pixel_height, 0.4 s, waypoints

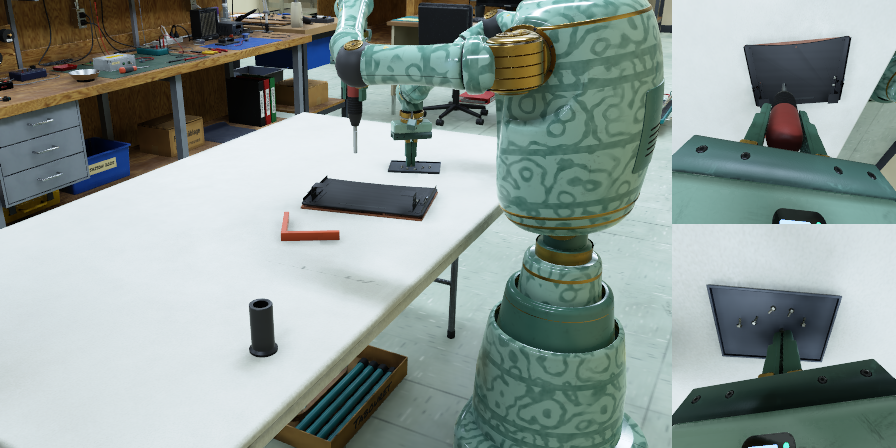R 206 633 1985, 0 100 0, -99 0 -14, 2. L 39 376 1726, 0 100 0, 81 0 -59, 36. Base. Camera 648, -1 38 92, 100 2 0

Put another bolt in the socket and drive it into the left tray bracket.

R410154035500500500504 L354093272500501500490 B500501500
